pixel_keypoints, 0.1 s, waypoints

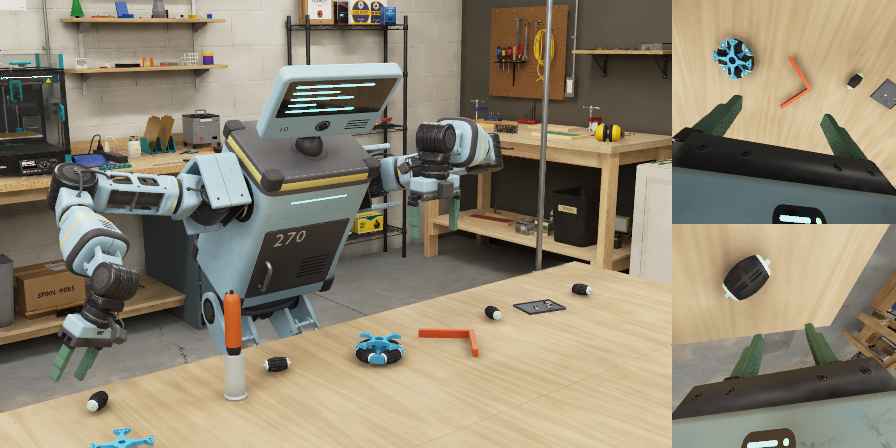R -530 296 1625, -46 88 8, -42 -14 -90, 57. L 225 11 1879, 1 97 22, 80 -14 58, 110. Base. Camera 707, -1 -98 -22

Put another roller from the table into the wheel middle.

R251637495255724491222725503 L597428500
